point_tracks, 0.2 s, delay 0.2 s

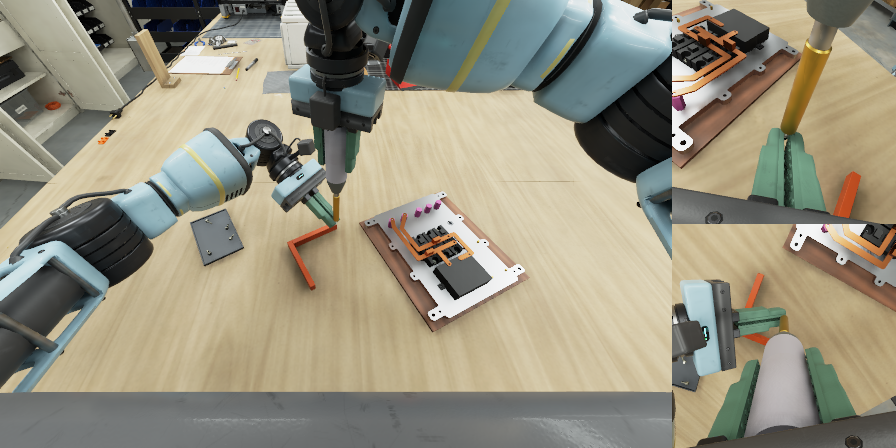R 1 -102 396, 0 61 79, 91 33 -25, 36. L -9 -9 527, 67 74 9, -62 63 -47, 3. Base. Head 0 52. Camera 524, 0 -61 -79
0: (336.1, 76.9, 0.301)
1: (319.8, 154.0, 0.403)
2: (352.1, 163.2, 0.389)
10: (291.4, 175.7, 0.516)
11: (327.2, 222.2, 0.522)
12: (334.1, 215.4, 0.532)
base: (0.000, 0.000, 0.000)
head: (-0.001, 0.909)

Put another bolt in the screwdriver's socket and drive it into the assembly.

0: (336.1, 76.9, 0.301)
1: (324.4, 155.3, 0.401)
2: (347.3, 161.8, 0.391)
10: (290.3, 175.7, 0.517)
11: (323.9, 224.2, 0.519)
12: (335.4, 212.9, 0.537)
